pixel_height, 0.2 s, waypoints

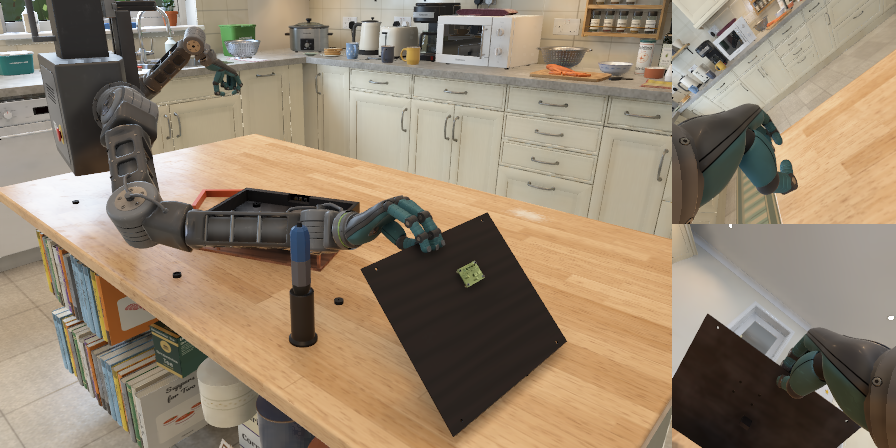R 142 346 751, 68 33 -66, 29 -94 -17, 0, tips 16 45 122, 20 56 125, 5 55 125, -14 55 123. L -387 327 1994, 0 100 0, -74 0 -67, 16, tips 17 -25 107, 17 -68 107, 6 -43 74, -10 -41 66. Base. Camera 521, 0 38 92, 100 1 0

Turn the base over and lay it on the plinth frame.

R431245176500500500500t504522489i500480491m500493497r502495497 L227096194500500500501t500500500i500500500m500500499r500500500 B500500500
